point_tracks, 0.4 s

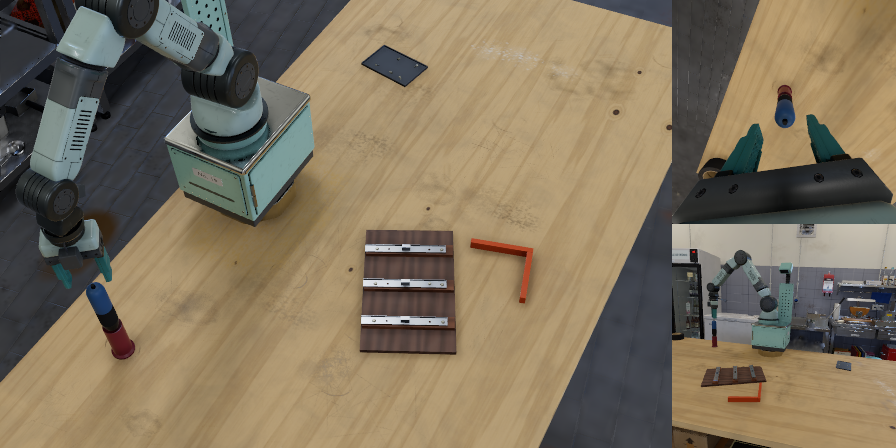R -450 93 1541, 6 64 77, 98 -16 6, 62. Camera 1465, -6 -64 -77
0: (66.2, 232.6, 1.449)
1: (63.7, 278.2, 1.539)
2: (108.9, 270.6, 1.543)

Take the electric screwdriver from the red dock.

0: (68.6, 237.1, 1.457)
1: (66.0, 282.1, 1.547)
2: (111.0, 274.5, 1.552)
